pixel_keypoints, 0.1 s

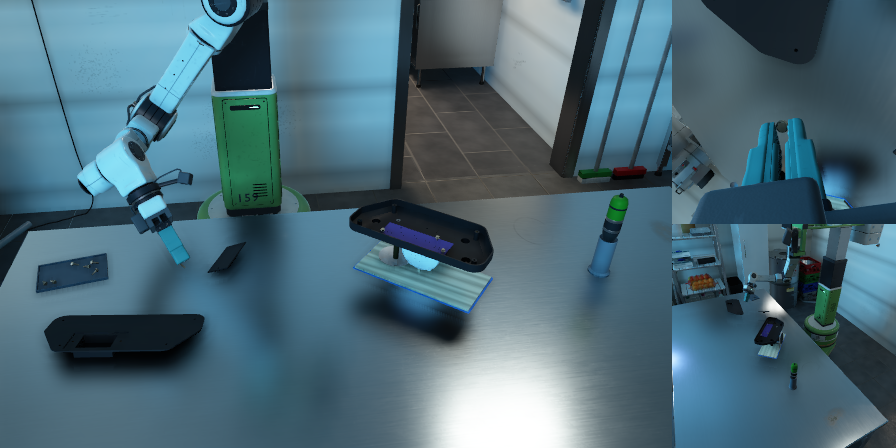R -310 65 1215, 51 86 2, -25 13 96, 8. Base. Camera 844, 0 -84 -55

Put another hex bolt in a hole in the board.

R341463489371541496368543490
